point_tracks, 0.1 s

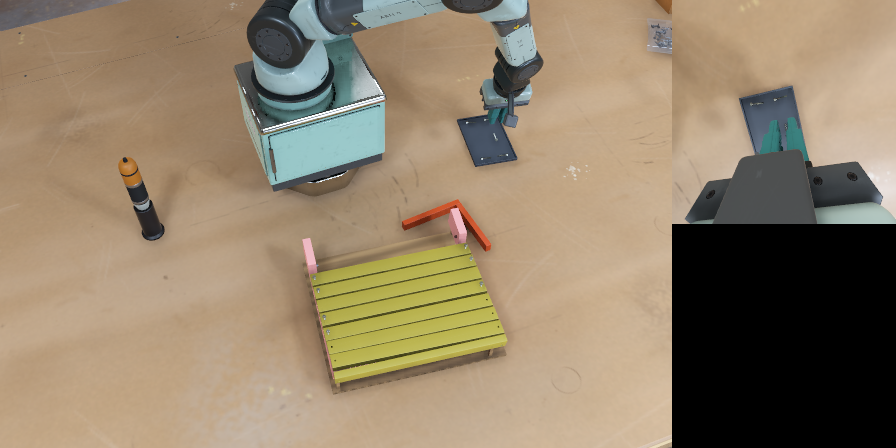R 357 -241 1646, 1 37 93, 99 -13 4, 12. Camera 1219, -5 -62 -78
0: (507.0, 85.4, 1.534)
1: (488.8, 115.4, 1.645)
2: (503.0, 113.6, 1.647)

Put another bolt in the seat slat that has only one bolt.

0: (508.6, 92.6, 1.531)
1: (489.1, 117.7, 1.646)
2: (503.3, 115.9, 1.647)
